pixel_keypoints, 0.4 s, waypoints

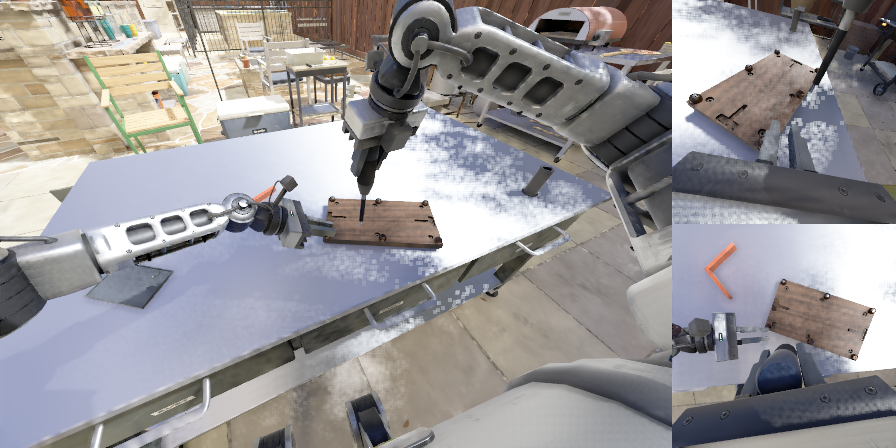R 56 -108 414, -15 46 87, 88 -33 33, 34. L -17 12 541, 82 15 55, 32 68 -66, 14. Base. Head -18 45. Camera 469, 0 -71 -71

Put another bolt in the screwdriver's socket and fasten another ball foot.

R584357635547434607564425597 L468489573508516573505503571 B500500500 E502500
